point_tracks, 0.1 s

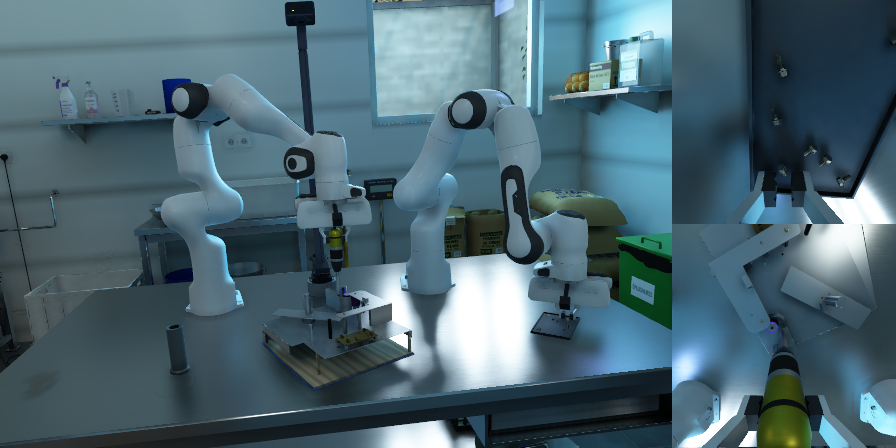R -2 38 1341, 6 98 17, -99 7 -9, 34. L 635 248 1352, 6 98 20, -87 -4 49, 12. Camera 572, -6 -98 -20
0: (331.7, 193.2, 1.321)
1: (344.3, 236.3, 1.344)
2: (324.4, 237.8, 1.339)
10: (567.7, 271.4, 1.329)
11: (560.2, 312.6, 1.360)
12: (572.8, 314.1, 1.345)

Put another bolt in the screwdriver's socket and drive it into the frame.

0: (331.6, 193.5, 1.322)
1: (342.4, 236.8, 1.344)
2: (326.2, 238.0, 1.340)
10: (568.1, 271.0, 1.331)
11: (560.6, 312.2, 1.363)
12: (573.2, 313.7, 1.347)
